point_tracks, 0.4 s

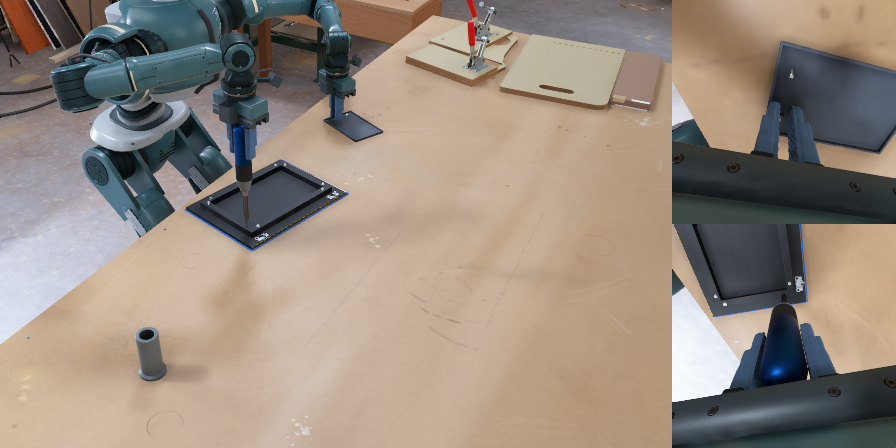R -191 -152 1556, -2 82 57, 78 37 -50, 35. L 1 -304 2121, -2 82 58, 60 47 -65, 11. Base. Camera 991, 2 -82 -58
0: (238.7, 94.5, 1.488)
1: (231.9, 144.3, 1.569)
2: (251.3, 152.9, 1.542)
10: (336.0, 73.6, 2.052)
11: (338.6, 115.8, 2.111)
12: (332.1, 111.7, 2.131)
base: (0.000, 0.000, 0.000)

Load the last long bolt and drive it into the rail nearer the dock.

0: (238.8, 95.4, 1.489)
1: (238.0, 147.8, 1.562)
2: (245.0, 151.0, 1.552)
10: (336.1, 75.0, 2.052)
11: (338.7, 117.2, 2.111)
12: (332.2, 113.0, 2.131)
